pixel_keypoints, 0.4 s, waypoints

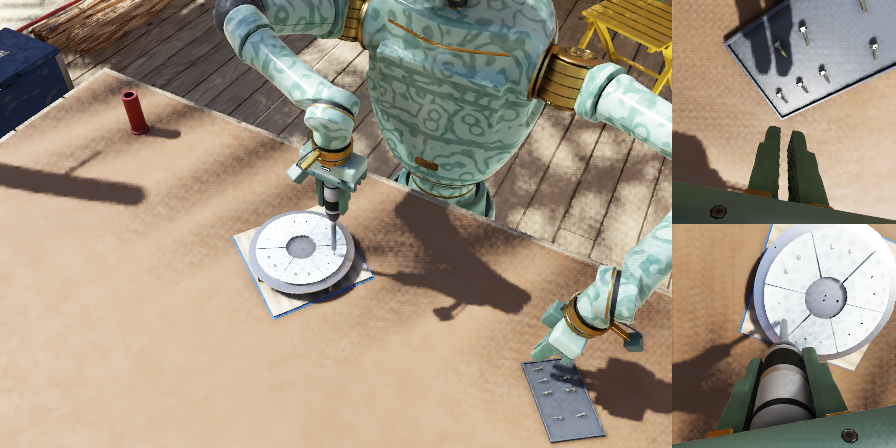R -5 -38 1088, 1 67 75, -87 -37 34, 33. L 357 221 1024, -26 57 78, -58 56 -60, 9. Base. Camera 976, 0 -66 -75

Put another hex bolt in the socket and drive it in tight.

R496394499507473501486461498 L752659487723726483722701488
